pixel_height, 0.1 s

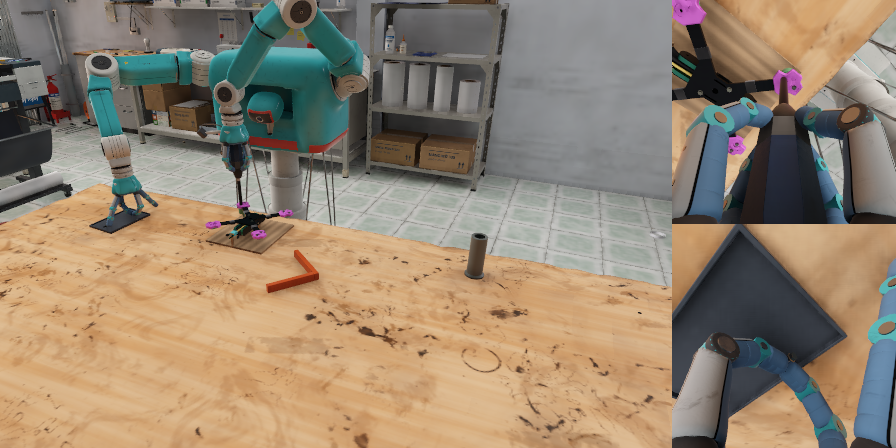R -626 622 1333, 9 99 -9, 88 -12 -46, 0, tips 0 -6 110, 88 0 115, 0 5 111, -87 0 116. L -289 460 1328, 1 100 0, -87 1 50, 27, tips 0 20 121, 20 0 121, 0 -20 122, -20 0 122. Base. Camera 635, 0 44 90, 100 0 0

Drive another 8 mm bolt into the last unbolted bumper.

R132212021t500508494i499500501m500487488r506500503 L237167171500500500485t500476486i465497475m500537472r535497474 B500500500
